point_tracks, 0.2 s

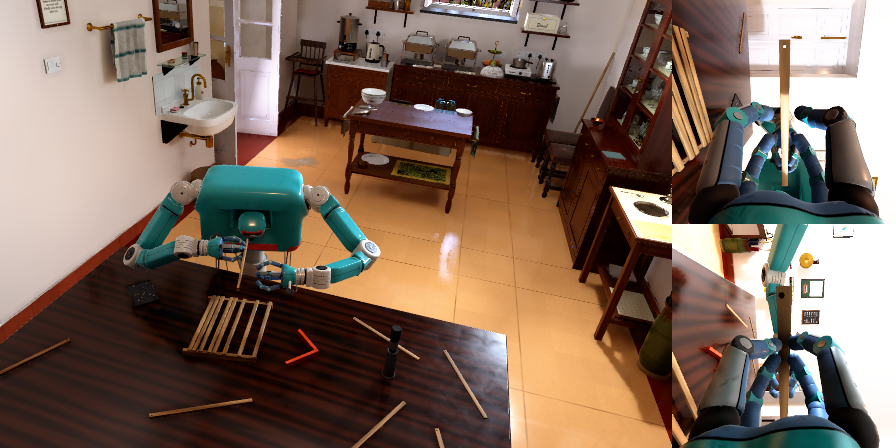R -347 94 1893, 100 4 8, 9 -26 -96, 14, tips 0 -13 121, 15 0 122, 0 15 122, -15 0 122. L -265 178 1762, -100 -4 -9, 9 -26 -96, 35, tips 0 24 123, 24 0 123, 0 -24 123, -24 0 123. Base. Camera 2069, 8 -87 -49
0: (209.0, 247.1, 1.883)
1: (242.2, 249.2, 1.909)
2: (241.3, 247.3, 1.876)
3: (0.000, -0.013, 0.121)
4: (0.015, 0.000, 0.122)
5: (0.000, 0.015, 0.122)
6: (-0.015, 0.000, 0.122)
10: (293.3, 275.4, 1.772)
11: (258.2, 273.0, 1.735)
12: (259.0, 275.6, 1.789)
13: (0.000, 0.024, 0.123)
14: (0.024, 0.000, 0.123)
15: (0.000, -0.024, 0.123)
16: (-0.024, 0.000, 0.123)
base: (0.000, 0.000, 0.000)

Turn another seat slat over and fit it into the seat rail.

0: (209.0, 247.1, 1.883)
1: (242.0, 248.8, 1.902)
2: (241.6, 247.7, 1.883)
3: (0.000, -0.001, 0.115)
4: (-0.005, 0.000, 0.110)
5: (0.000, -0.005, 0.109)
6: (0.006, 0.000, 0.110)
10: (289.2, 275.4, 1.770)
11: (253.9, 272.9, 1.733)
12: (254.9, 275.5, 1.787)
13: (0.000, 0.025, 0.123)
14: (0.025, 0.000, 0.123)
15: (0.000, -0.025, 0.123)
16: (-0.025, 0.000, 0.123)
